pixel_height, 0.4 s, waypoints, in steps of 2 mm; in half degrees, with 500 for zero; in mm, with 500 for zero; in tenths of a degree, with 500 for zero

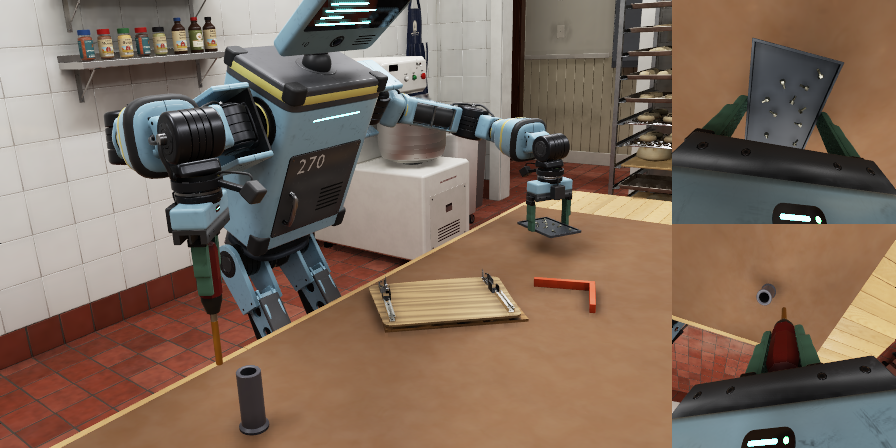R -199 325 839, 0 100 0, -10 0 -99, 31. L 543 527 1646, 0 100 0, 95 0 32, 96. Base. Camera 1352, -2 29 96, 100 6 0

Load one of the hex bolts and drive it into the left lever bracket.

R208280514500500500470 L530230410500500500492 B500500500
